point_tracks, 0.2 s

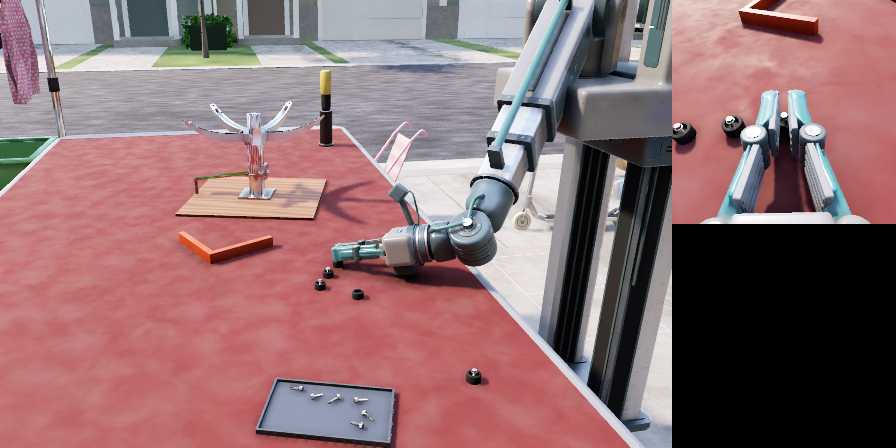R 11 50 1056, -92 11 37, 33 -26 91, 6. Base. Camera 456, 0 -93 -36
0: (407.5, 244.4, 1.012)
1: (339.1, 253.6, 1.044)
2: (343.8, 249.1, 1.068)
base: (0.000, 0.000, 0.000)

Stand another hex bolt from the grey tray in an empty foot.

0: (407.5, 244.4, 1.012)
1: (337.7, 254.8, 1.038)
2: (345.0, 247.9, 1.074)
